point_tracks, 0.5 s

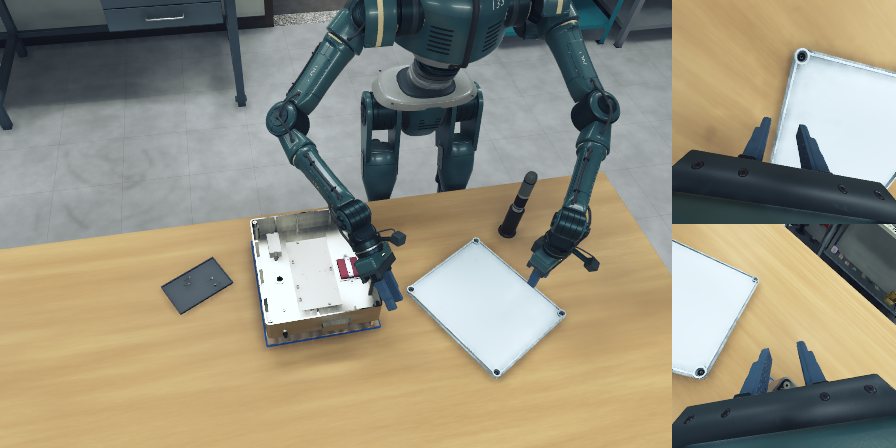R 129 170 1267, 43 89 12, -38 30 -87, 36. L 498 131 1401, -4 62 78, -77 48 -42, 36. Base. Camera 1978, 4 -62 -79
0: (370.1, 251.5, 1.253)
1: (396.6, 294.2, 1.292)
2: (389.3, 304.8, 1.243)
10: (554.3, 247.5, 1.307)
11: (530.4, 282.1, 1.389)
12: (544.8, 270.3, 1.413)
base: (0.000, 0.000, 0.000)

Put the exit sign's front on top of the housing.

0: (400.1, 255.9, 1.261)
1: (427.9, 286.4, 1.327)
2: (415.4, 303.3, 1.300)
10: (554.2, 247.5, 1.307)
11: (530.3, 282.1, 1.389)
12: (544.7, 270.3, 1.413)
